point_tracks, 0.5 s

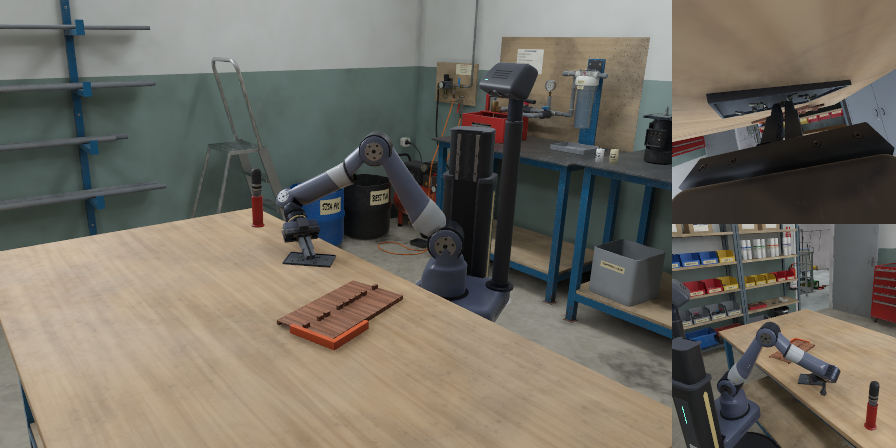R -81 94 1841, 32 76 -57, 92 -11 38, 6. Base. Camera 660, 0 -95 -30
0: (297.6, 224.1, 1.909)
1: (304.7, 254.2, 1.836)
2: (312.7, 253.1, 1.846)
base: (0.000, 0.000, 0.000)

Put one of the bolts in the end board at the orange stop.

0: (294.2, 208.0, 1.848)
1: (303.6, 239.4, 1.782)
2: (310.3, 239.6, 1.797)
